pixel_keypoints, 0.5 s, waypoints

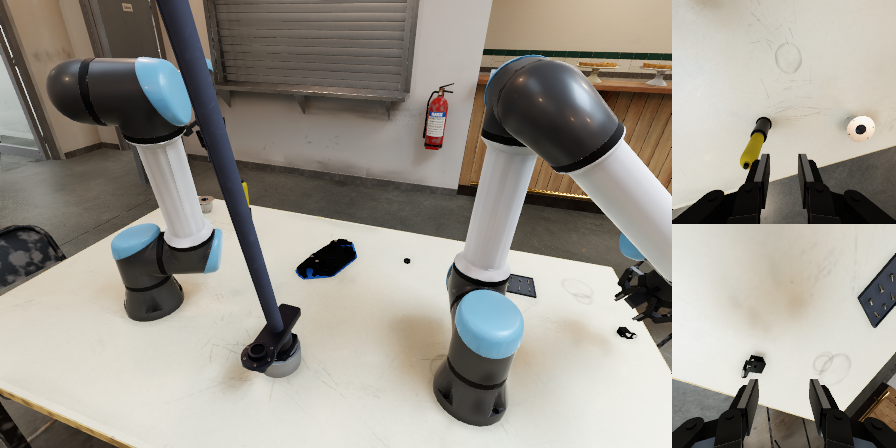R 710 194 852, 0 58 81, -37 -75 54, 46. L -417 -236 1215, -1 87 49, -79 -30 53, 26. Camera 682, 1 -88 -48

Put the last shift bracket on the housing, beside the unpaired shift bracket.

R843604480804648494799607489 L372342500
